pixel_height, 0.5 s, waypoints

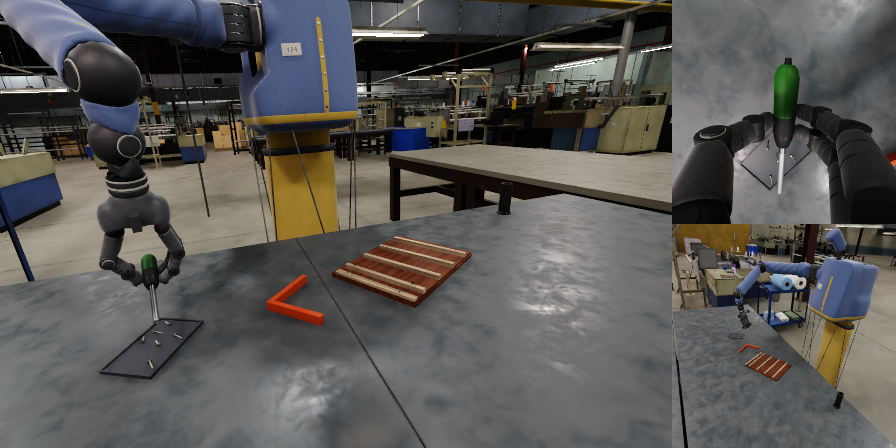R -387 271 571, -14 97 18, 86 3 51, 23, tips 0 -23 176, 15 22 178, -15 23 178. Base. Camera 374, -2 31 95, 100 6 0

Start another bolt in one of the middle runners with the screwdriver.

R139295065502499501485t500525489i500478492m500479492 B500500500
